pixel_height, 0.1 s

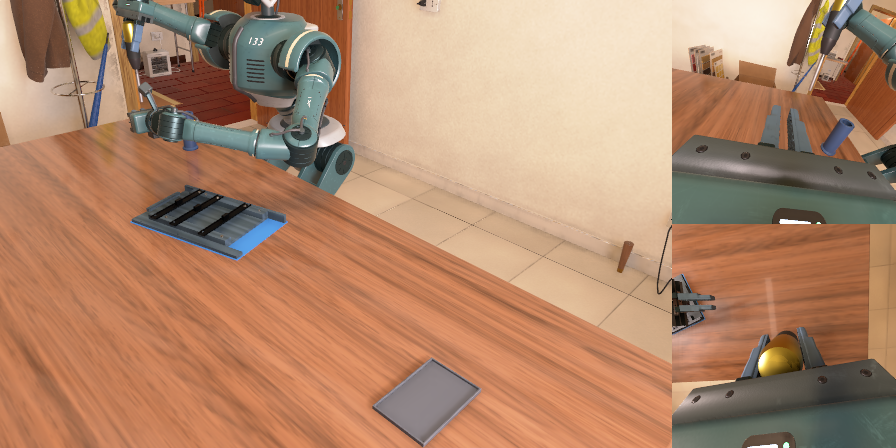R -573 342 1582, -22 94 -27, -77 0 64, 37. L -506 471 1386, -63 12 77, 78 0 63, 12. Base. Camera 647, 1 50 87, 100 -2 0

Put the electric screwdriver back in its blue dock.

R129045307500500500463 L139113176 B500496500
